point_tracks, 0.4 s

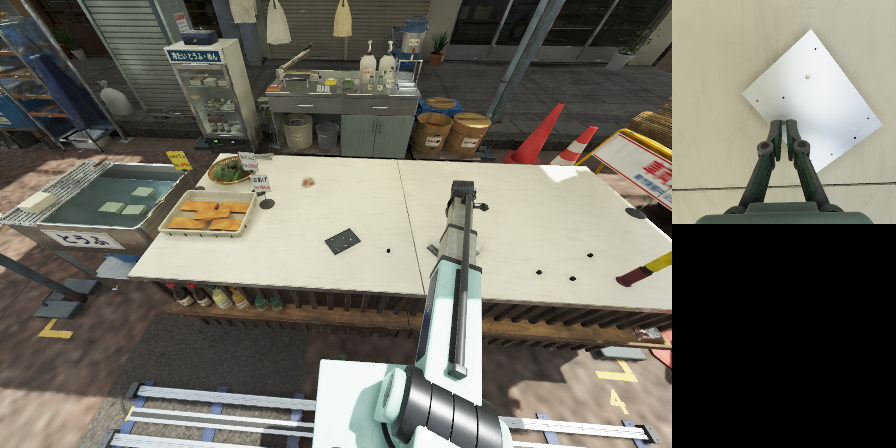R 537 19 1005, 27 65 71, -9 75 -65, 6. Base. Head 3 48. Camera 858, 0 -67 -75
0: (457.7, 208.6, 0.920)
1: (453.8, 225.0, 1.014)
2: (455.4, 229.4, 0.997)
base: (0.000, 0.000, 0.000)
head: (0.058, 0.842)

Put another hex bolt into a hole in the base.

0: (459.6, 212.8, 0.938)
1: (458.2, 228.2, 1.028)
2: (459.9, 232.7, 1.011)
